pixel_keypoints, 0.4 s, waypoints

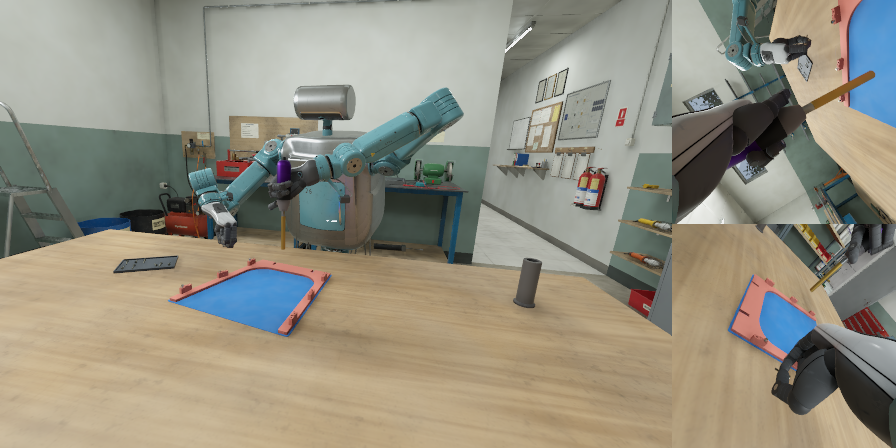R -326 74 905, -3 98 17, 72 14 -68, 0, tips 18 41 106, 19 53 108, 6 45 63. L -154 -60 690, -53 52 -67, 83 13 -55, 0, tips 66 -96 79, 21 -30 75, 5 -27 62. Base. Camera 353, 4 -97 -24

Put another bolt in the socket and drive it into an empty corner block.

R398459529389517494393518496t501504498i501496497m500500500 L446416553411445575406444584t499500501i500500492m500495495 B500500500
